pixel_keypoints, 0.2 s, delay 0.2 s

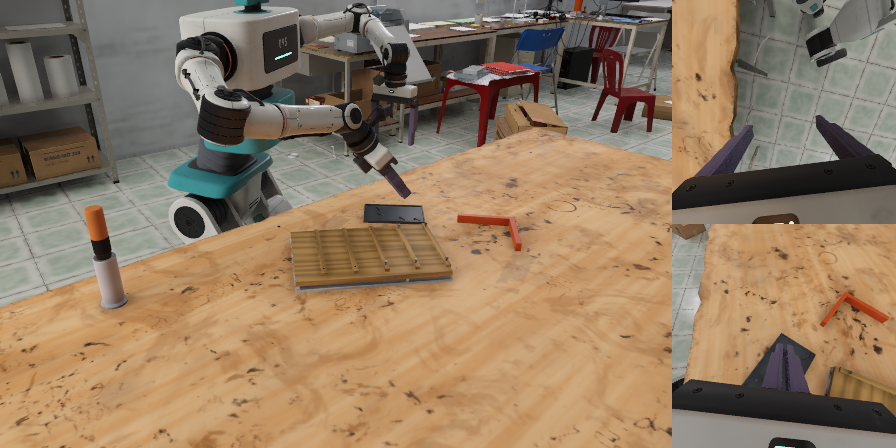R 165 -81 1298, 57 58 59, 39 44 -81, 6. L 180 -272 1671, 1 89 46, -84 -24 49, 116. Base. Camera 580, 0 -89 -45

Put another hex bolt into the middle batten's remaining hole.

R553385458557448458560455463 L557314500 B500500500
